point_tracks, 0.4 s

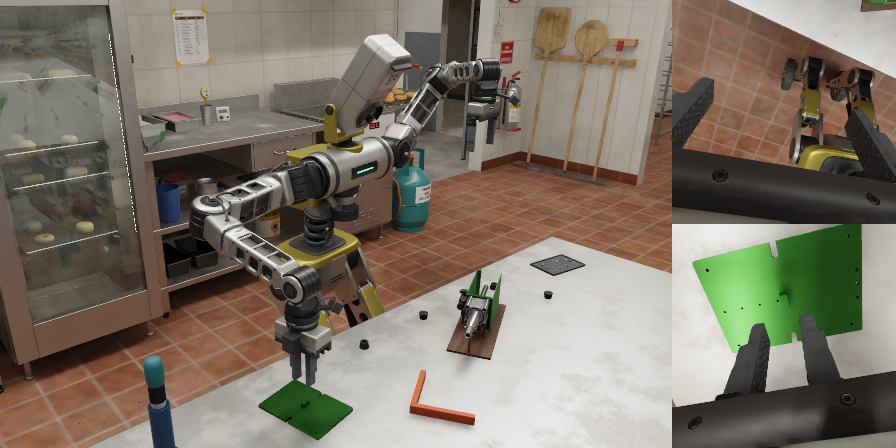R -66 311 1202, 0 94 35, 79 22 -57, 26. L 420 -234 1708, 0 94 35, -64 27 -72, 110. Base. Camera 798, -1 -94 -35
0: (301.3, 323.6, 1.160)
1: (294.1, 370.9, 1.215)
2: (311.3, 379.1, 1.189)
10: (483.2, 100.9, 1.665)
11: (469.0, 146.6, 1.661)
12: (489.8, 138.7, 1.754)
base: (0.000, 0.000, 0.000)

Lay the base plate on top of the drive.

0: (302.4, 336.4, 1.170)
1: (295.3, 382.8, 1.225)
2: (312.1, 391.1, 1.199)
